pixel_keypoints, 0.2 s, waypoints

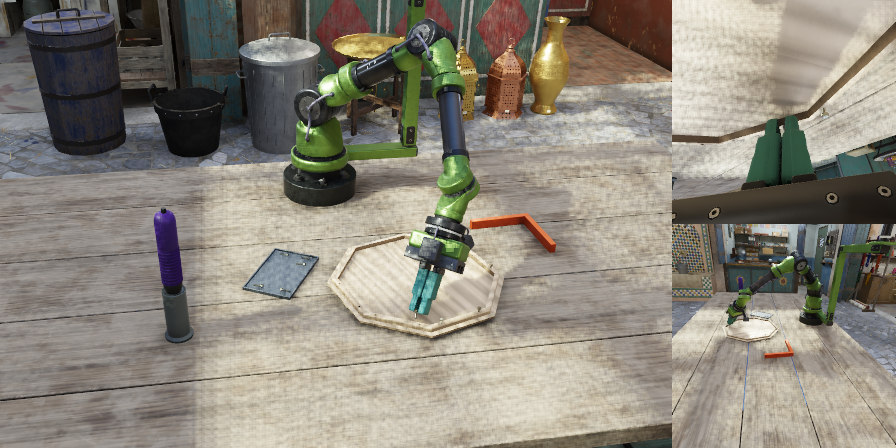R 144 140 1217, -31 95 -4, 85 26 -46, 6. Camera 1527, 1 -87 -50

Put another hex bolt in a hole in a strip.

R604520502577616501587622504
